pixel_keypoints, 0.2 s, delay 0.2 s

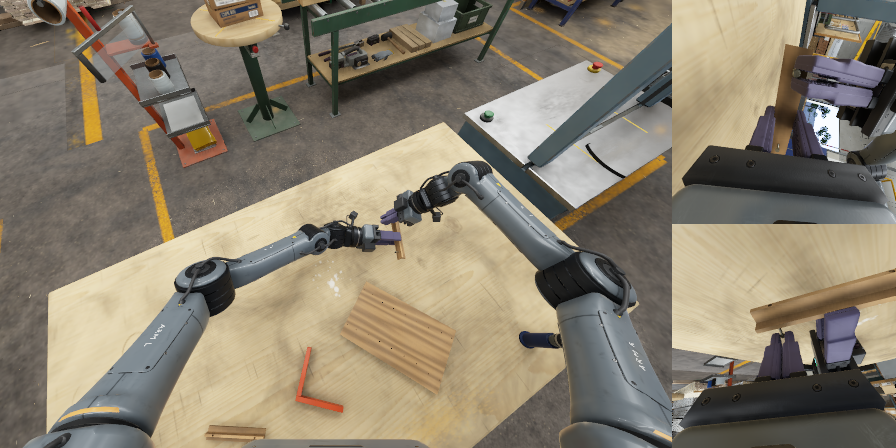R 168 -15 758, -56 35 75, -5 89 -45, 6. L 194 49 746, 97 6 23, 24 -44 -87, 28. Base. Head 0 64. Camera 779, 0 -44 -90

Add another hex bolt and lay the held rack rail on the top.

R578470502549489499550495505 L523518499558519516556522484 B500500500 E501500
